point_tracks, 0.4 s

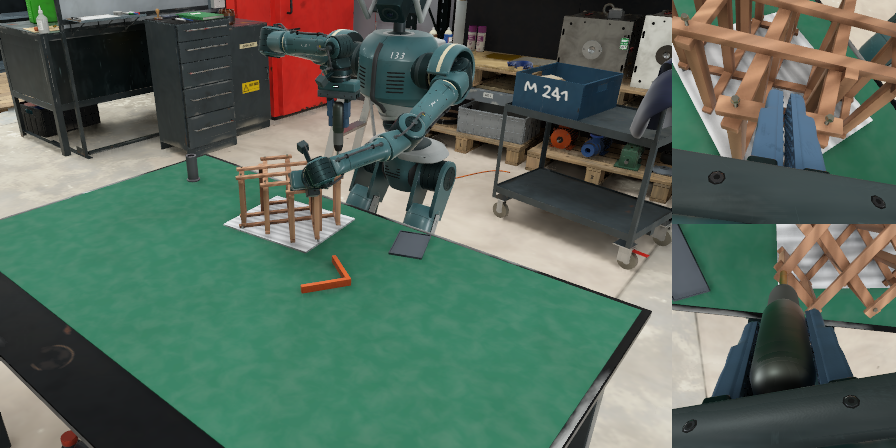R 8 -290 1678, 0 90 44, -93 -16 32, 34. L -90 -108 1645, -25 10 96, 96 -11 26, 4. Base. Camera 821, 1 -90 -44
0: (338.0, 78.8, 1.625)
1: (346.7, 122.2, 1.669)
2: (328.9, 120.2, 1.686)
10: (312.0, 176.8, 1.530)
11: (307.0, 183.8, 1.648)
12: (298.7, 184.6, 1.642)
base: (0.000, 0.000, 0.000)

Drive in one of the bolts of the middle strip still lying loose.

0: (337.7, 80.8, 1.625)
1: (340.8, 123.4, 1.676)
2: (334.0, 122.6, 1.682)
10: (312.0, 178.5, 1.532)
11: (307.6, 185.8, 1.651)
12: (298.3, 186.8, 1.644)
